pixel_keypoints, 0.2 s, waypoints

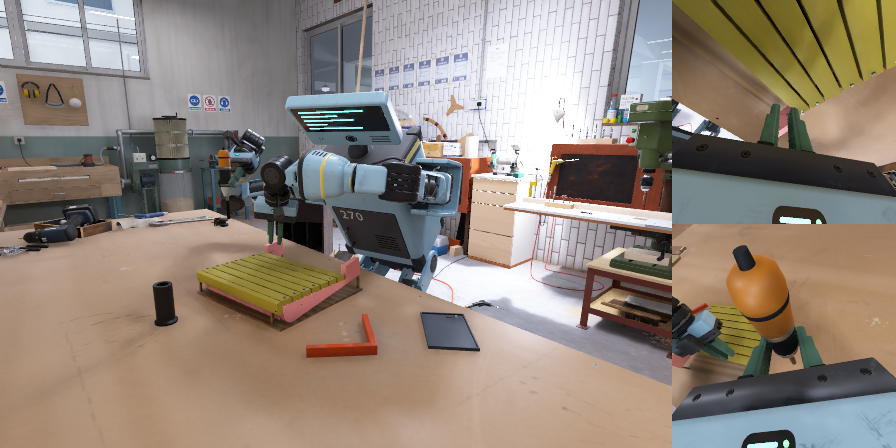R -336 -126 1161, -24 73 -64, -95 -6 29, 35. L -172 43 1080, -11 85 51, -99 -12 -2, 13. Base. Camera 1153, 0 -98 -22

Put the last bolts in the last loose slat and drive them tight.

R405401500392436504387436495 L454462486444519482456522479 B500500500
